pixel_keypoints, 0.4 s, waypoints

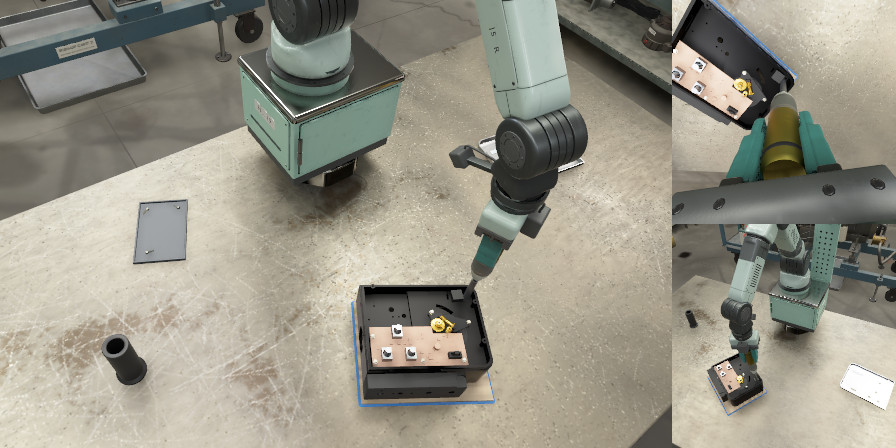R 233 34 744, 2 57 82, 57 -68 46, 33. Camera 829, 8 -60 -80

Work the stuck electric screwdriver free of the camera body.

R677461500651541511657527491
